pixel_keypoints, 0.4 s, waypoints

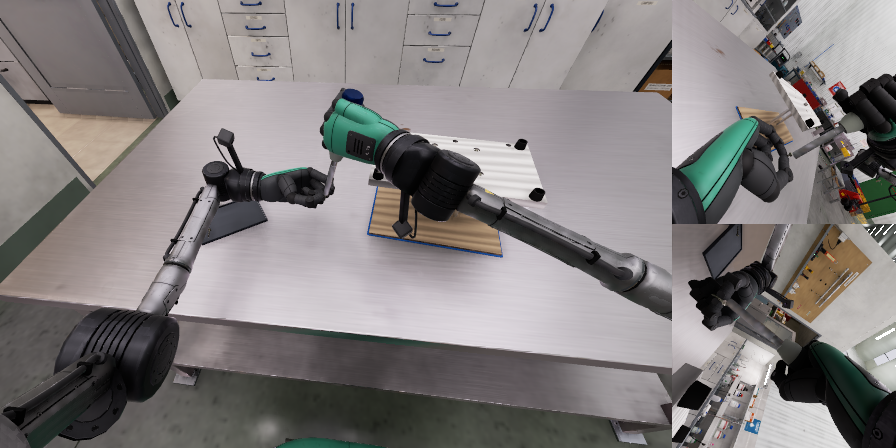R 17 -178 467, 0 -72 70, -100 -6 -5, 0, tips 35 64 103, 20 39 66, 6 37 67, -10 33 61, -22 32 59. L -16 -44 536, 74 52 -42, -67 50 -55, 0, tips 18 -41 105, 20 -54 107, 6 -45 63, -10 -43 56, -22 -42 51. Base. Head 7 39. Camera 490, -2 -66 -75

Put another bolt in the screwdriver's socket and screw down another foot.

R513394493517334495505333495t499501500i500507490m500508495r499510497l501507489 L448420500t501495496i500503498m500500500r500500500l501501501 B500500500
